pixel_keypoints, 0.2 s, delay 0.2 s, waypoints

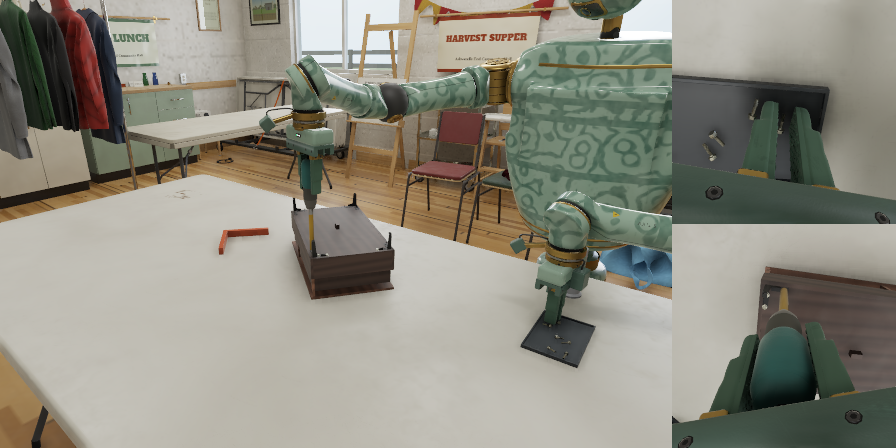R -53 -80 930, 1 93 36, -56 -30 78, 34. L 430 181 888, 2 93 36, 73 -26 63, 11. Base. Camera 515, -1 -93 -36

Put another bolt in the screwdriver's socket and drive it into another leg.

R472361505476448519471445490 L725555502718632502711641502 B500500500
